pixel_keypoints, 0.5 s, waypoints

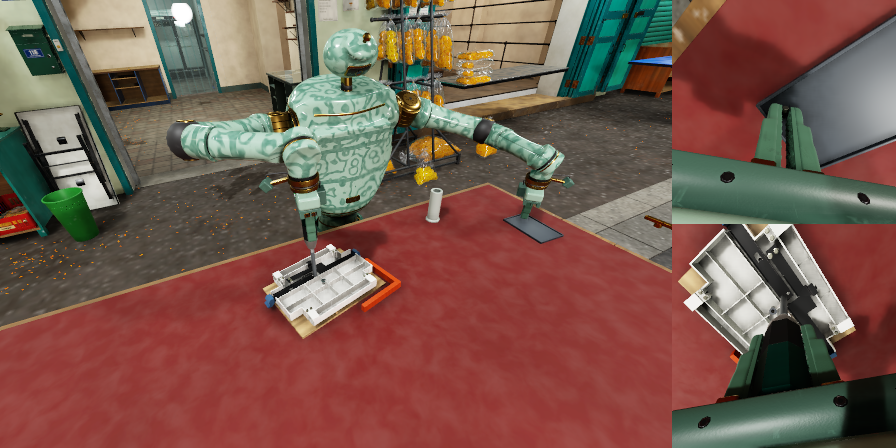R -63 18 745, 6 83 56, -24 -53 81, 33. L 651 -35 1045, 12 75 65, -45 62 -64, 6. Base. Camera 598, -5 -83 -55

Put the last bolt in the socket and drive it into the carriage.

R467444496474514516473507479 L697440500686488497687479503 B500500500
